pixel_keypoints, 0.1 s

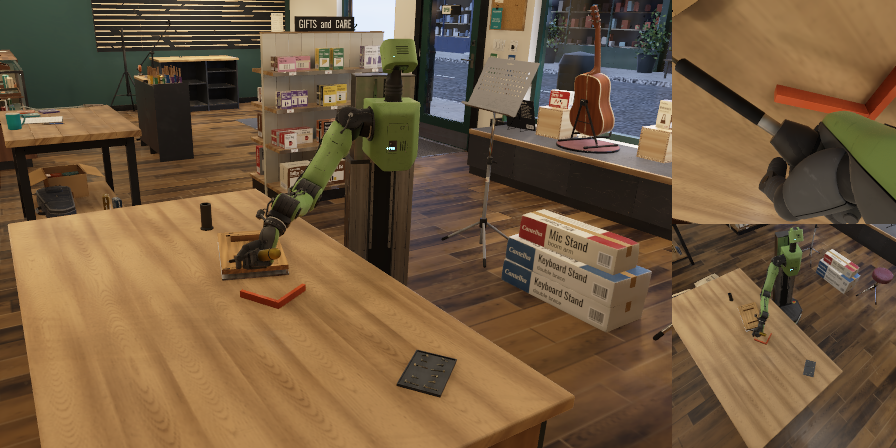R -265 101 1555, -71 23 -67, 24 97 9, 0, tips 35 63 103, 20 37 69, 6 36 68, -9 33 62. Base. Camera 750, 1 -94 -34

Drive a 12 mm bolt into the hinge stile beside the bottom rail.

R445539491412554488413564488t499502499i501510488m500508490r500508492 B500500501
